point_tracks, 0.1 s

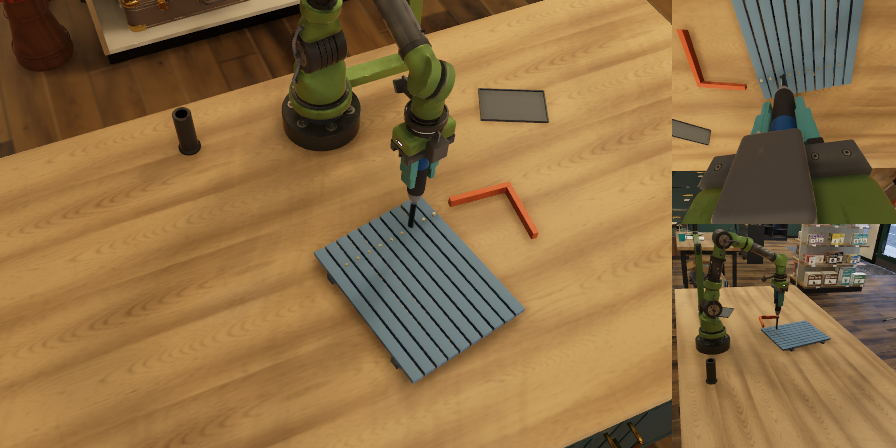R 142 -87 1246, 1 58 81, -84 44 -32, 32. Camera 1171, -1 -57 -82
0: (423.8, 124.2, 1.149)
1: (429.2, 166.4, 1.254)
2: (405.0, 179.1, 1.238)

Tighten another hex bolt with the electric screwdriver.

0: (429.5, 121.9, 1.147)
1: (427.1, 168.2, 1.248)
2: (417.8, 173.1, 1.241)
